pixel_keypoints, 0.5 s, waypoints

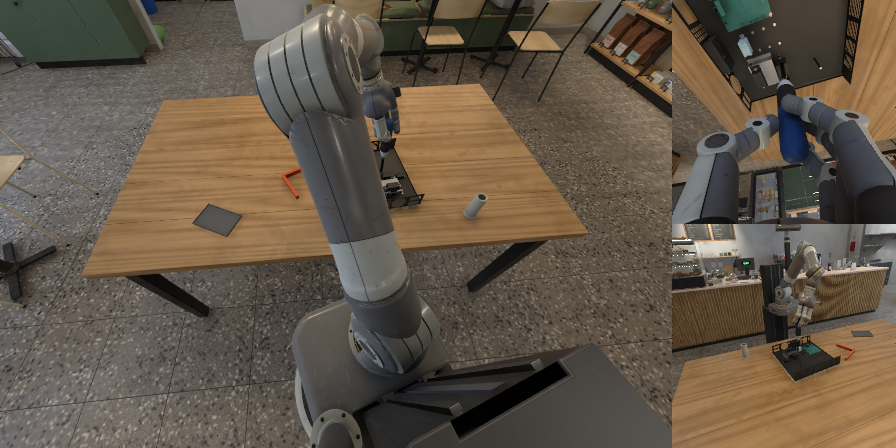R 159 -288 812, 37 44 82, 12 -90 43, 25, tips 0 -17 175, 30 5 173, 0 32 180, -30 7 174. Base. Head -22 57. Camera 781, 0 -55 -84

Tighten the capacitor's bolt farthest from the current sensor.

R539323514548373517548363509t500519491i500500500m500468489r500498500 E500500
